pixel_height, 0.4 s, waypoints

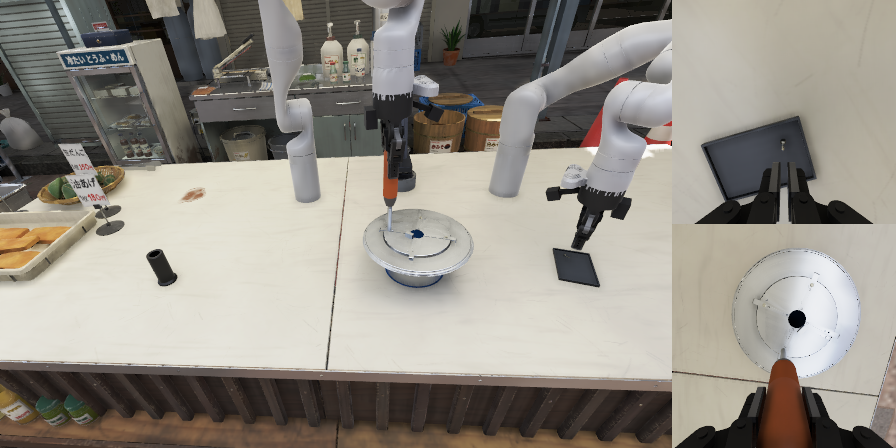R 94 298 629, 0 100 -1, 6 -1 -100, 31. L 536 510 601, 0 100 0, 62 0 78, 6. Camera 574, -4 58 82, 100 8 0

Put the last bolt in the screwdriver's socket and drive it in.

R390165272500500499490 L576245045500500500502
